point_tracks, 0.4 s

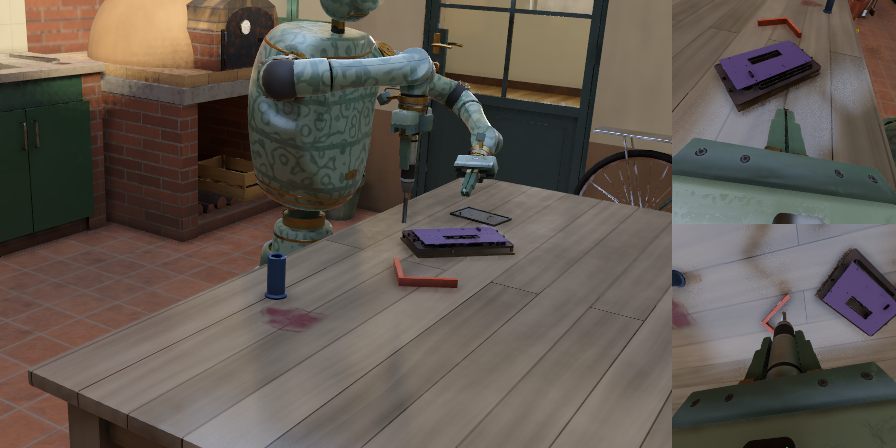R 163 -138 1881, -5 95 30, 51 -23 83, 31. L 357 -90 2293, -38 73 -57, -88 -8 47, 2. Base. Camera 692, 5 -95 -30
0: (411.5, 108.4, 1.845)
1: (402.4, 163.4, 1.860)
2: (412.4, 159.6, 1.902)
10: (477.4, 160.3, 2.362)
11: (461.5, 190.0, 2.299)
12: (469.0, 190.5, 2.288)
base: (0.000, 0.000, 0.000)

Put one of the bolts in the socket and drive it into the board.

0: (426.5, 102.7, 1.916)
1: (422.8, 155.9, 1.932)
2: (422.5, 152.0, 1.971)
10: (470.1, 172.2, 2.350)
11: (454.3, 191.0, 2.260)
12: (461.5, 192.1, 2.253)
